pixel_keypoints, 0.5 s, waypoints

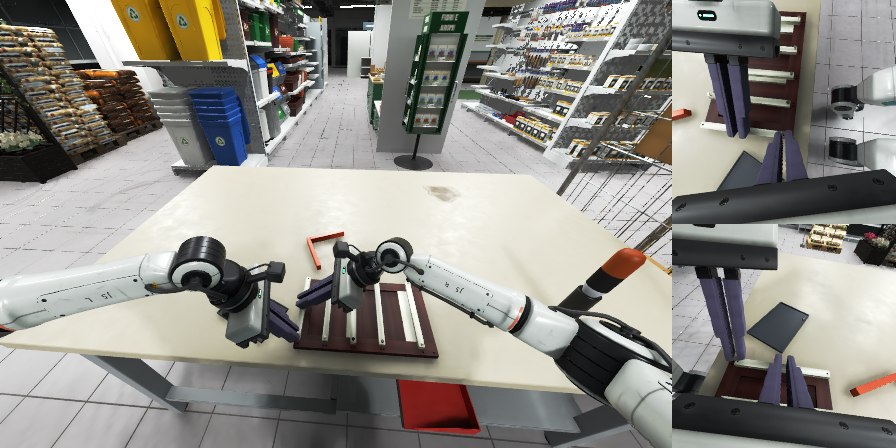R -80 186 548, -75 49 45, 6 -62 79, 9. L -94 232 481, 38 68 62, 20 60 -78, 6. Base. Head 4 38. Camera 521, 0 -79 -61

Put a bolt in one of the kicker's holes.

R503586503465623497467604508 L421625505456667510455654499 B500500500
